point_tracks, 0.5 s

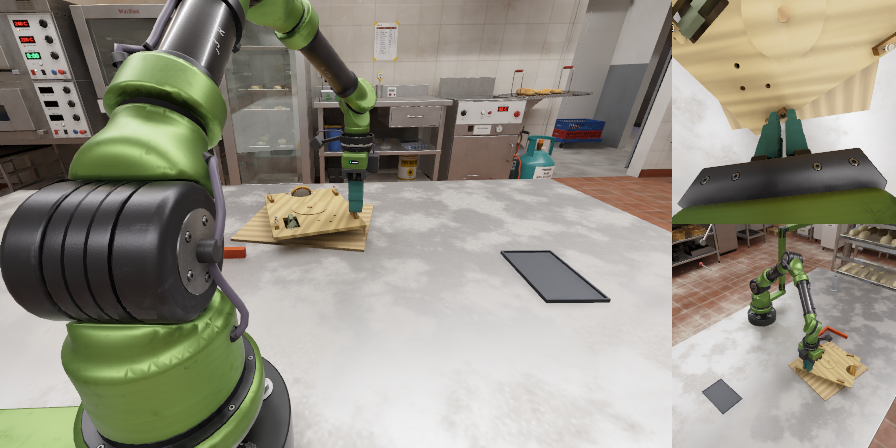R 44 -42 689, 1 90 43, 17 -42 89, 11. Camera 314, -1 -90 -43
0: (355.7, 149.4, 0.638)
1: (354.1, 206.5, 0.675)
2: (355.7, 201.3, 0.703)

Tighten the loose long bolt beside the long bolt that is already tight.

0: (355.2, 149.2, 0.640)
1: (356.4, 206.1, 0.677)
2: (352.6, 201.0, 0.705)
